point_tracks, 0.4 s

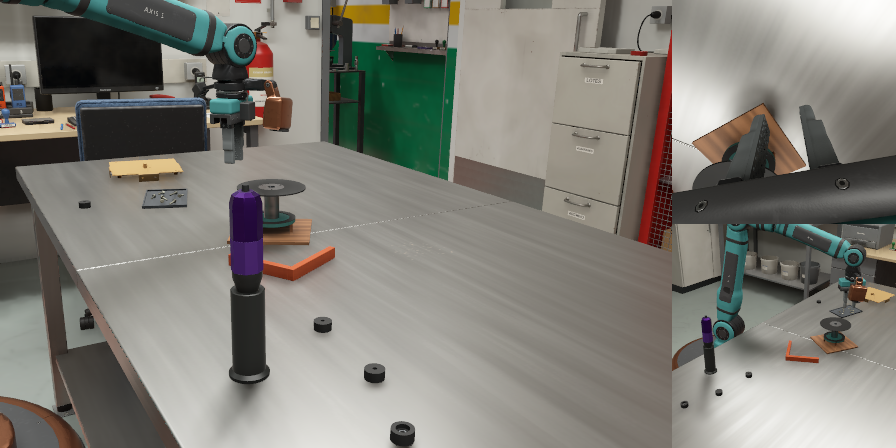R -213 -142 1382, -1 96 29, 29 -27 92, 30. Base. Camera 398, 2 -96 -29
0: (230.9, 96.8, 1.347)
1: (227.6, 157.2, 1.359)
2: (237.9, 152.9, 1.405)
base: (0.000, 0.000, 0.000)

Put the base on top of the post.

0: (202.5, 92.2, 1.435)
1: (197.1, 148.7, 1.450)
2: (212.2, 145.4, 1.491)
